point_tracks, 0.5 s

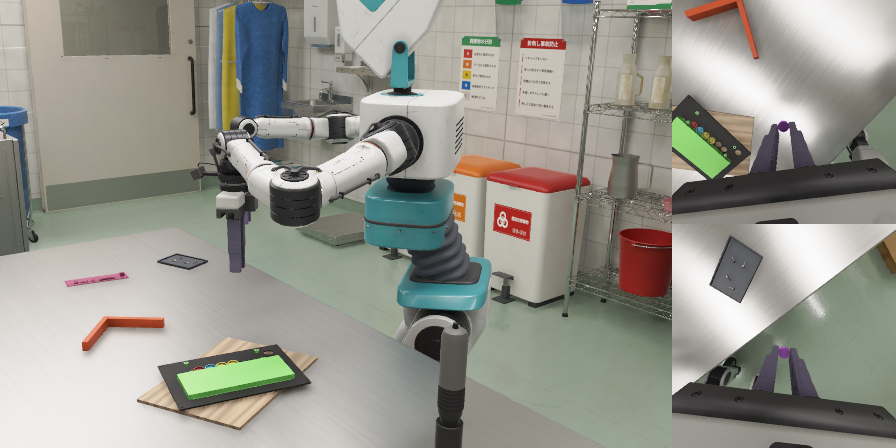R -259 -16 2067, -2 96 26, 14 -26 96, 20. L -212 86 1558, -1 96 27, 13 -27 95, 20. Base. Camera 1400, 1 -96 -27
0: (243.6, 176.1, 2.036)
1: (242.4, 219.3, 2.048)
2: (246.0, 215.7, 2.086)
10: (234.9, 209.2, 1.526)
11: (238.8, 260.4, 1.577)
12: (233.9, 266.3, 1.539)
base: (0.000, 0.000, 0.000)

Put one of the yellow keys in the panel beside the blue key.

0: (242.5, 176.2, 2.031)
1: (241.7, 219.1, 2.047)
2: (244.6, 216.1, 2.079)
10: (235.4, 209.6, 1.523)
11: (238.9, 261.3, 1.571)
12: (234.8, 266.3, 1.539)
base: (0.000, 0.000, 0.322)
